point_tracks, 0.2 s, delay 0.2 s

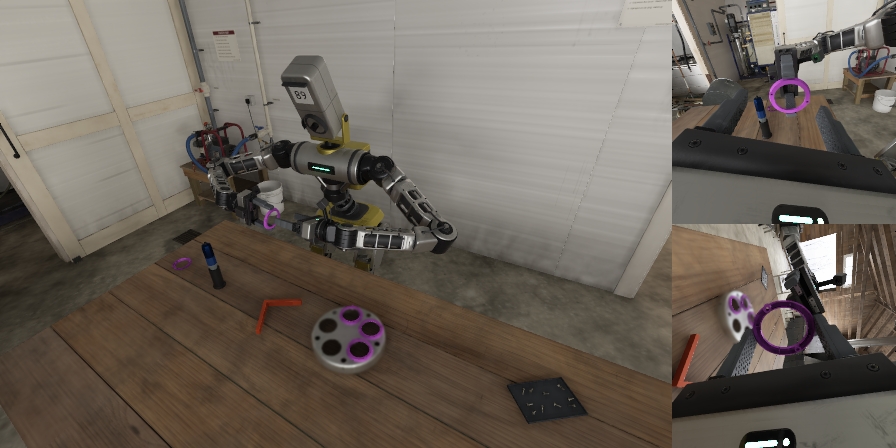R -219 -21 1104, 85 36 -39, 7 -80 -59, 73. L -148 -15 1043, -85 -24 48, 52 -17 84, 86. Base. Camera 854, -7 -84 -54
0: (242.1, 204.4, 1.150)
1: (269.6, 227.8, 1.132)
2: (268.3, 204.8, 1.076)
10: (319.3, 227.6, 0.985)
11: (298.1, 215.6, 1.087)
12: (276.3, 221.1, 0.998)
base: (0.000, 0.000, 0.000)

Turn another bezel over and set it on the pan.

0: (247.1, 206.3, 1.128)
1: (276.1, 226.1, 1.095)
2: (271.8, 202.5, 1.047)
10: (319.3, 227.6, 0.985)
11: (298.2, 215.7, 1.087)
12: (276.4, 221.1, 0.998)
